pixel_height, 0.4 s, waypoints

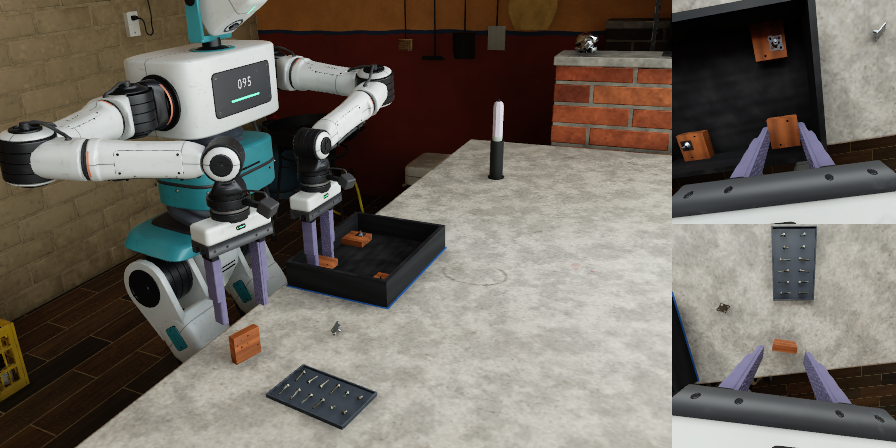R -188 537 976, 0 100 0, -70 0 -71, 74. L -65 600 1271, 0 100 0, -50 0 -87, 51. Base. Camera 637, -2 38 93, 100 5 0

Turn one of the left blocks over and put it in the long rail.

R241305100 L319261034500500500489 B500500500
